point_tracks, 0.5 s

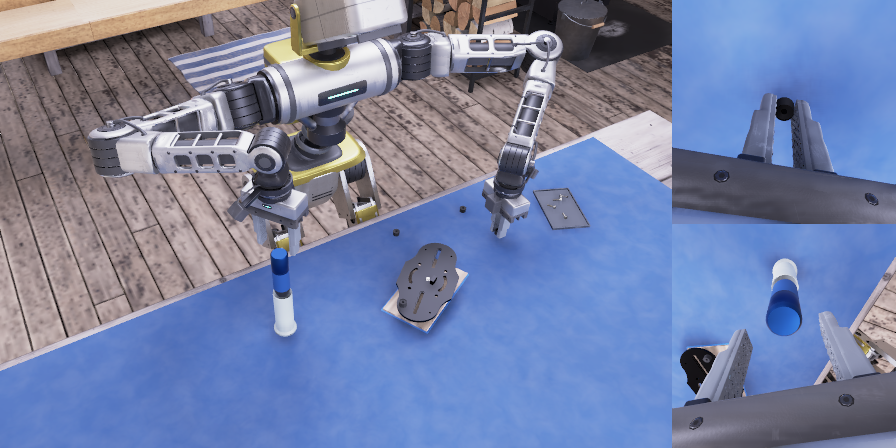R -108 34 1207, 0 74 67, -90 -30 33, 58. L 389 13 1557, 0 74 68, 44 61 -66, 15. Base. Camera 1854, 0 -74 -68
0: (272.5, 191.3, 1.126)
1: (295.5, 247.7, 1.194)
2: (258.9, 234.8, 1.220)
10: (506.4, 189.8, 1.476)
11: (501.9, 233.0, 1.546)
12: (493.1, 224.1, 1.569)
base: (0.000, 0.000, 0.000)

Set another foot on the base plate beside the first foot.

0: (272.4, 191.4, 1.126)
1: (295.5, 247.8, 1.194)
2: (258.9, 234.9, 1.220)
10: (494.8, 189.7, 1.393)
11: (488.7, 233.3, 1.468)
12: (483.4, 227.8, 1.481)
